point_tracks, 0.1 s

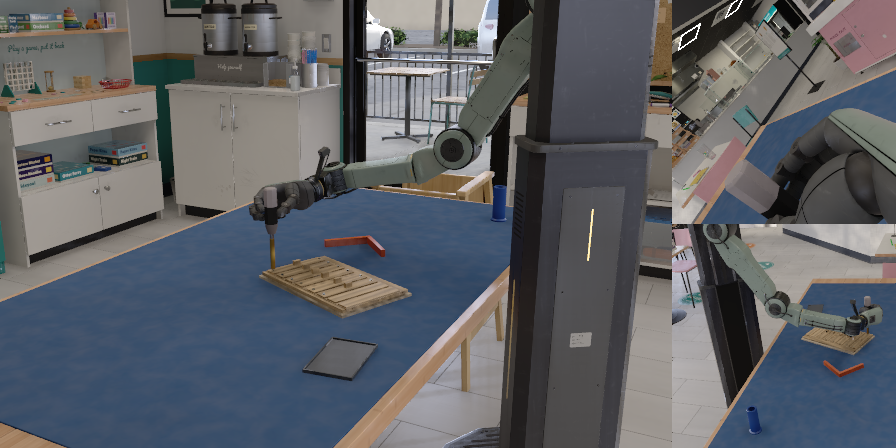R -153 -30 1781, -13 45 -88, -98 5 17, 23, tips 17 35 148, 30 76 150, 8 78 150, -14 52 67. Base. Camera 637, -1 -96 -28
0: (280.2, 189.7, 1.887)
1: (279.1, 209.9, 1.777)
2: (261.6, 210.8, 1.784)
3: (0.017, 0.035, 0.148)
4: (0.030, 0.076, 0.150)
5: (0.008, 0.078, 0.150)
6: (-0.014, 0.052, 0.067)
base: (0.000, 0.000, 0.000)

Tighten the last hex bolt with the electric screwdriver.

0: (280.3, 191.1, 1.888)
1: (276.0, 211.6, 1.779)
2: (264.8, 212.2, 1.784)
3: (0.024, 0.074, 0.132)
4: (0.028, 0.056, 0.143)
5: (0.007, 0.058, 0.141)
